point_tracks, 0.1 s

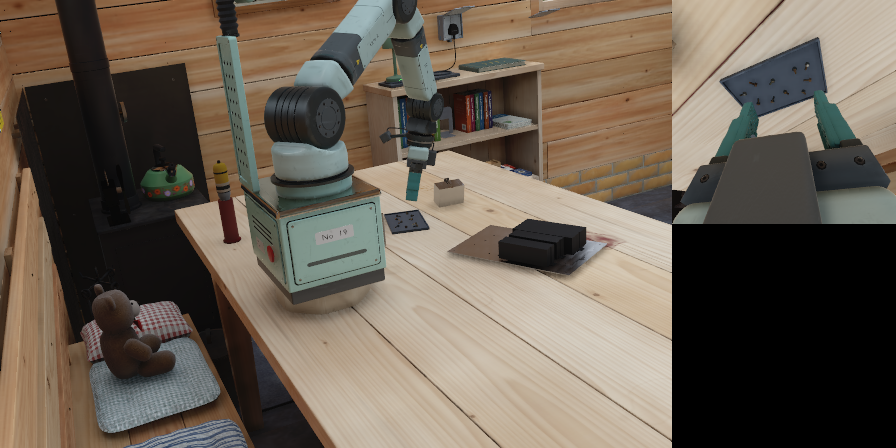R 195 -80 1814, -12 96 27, -11 26 -96, 68. Camera 622, -11 -94 -33
0: (417.8, 145.5, 1.782)
1: (411.0, 188.2, 1.856)
2: (410.9, 195.5, 1.771)

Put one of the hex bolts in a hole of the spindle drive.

0: (429.5, 151.1, 1.775)
1: (413.0, 192.3, 1.837)
2: (409.7, 196.3, 1.785)
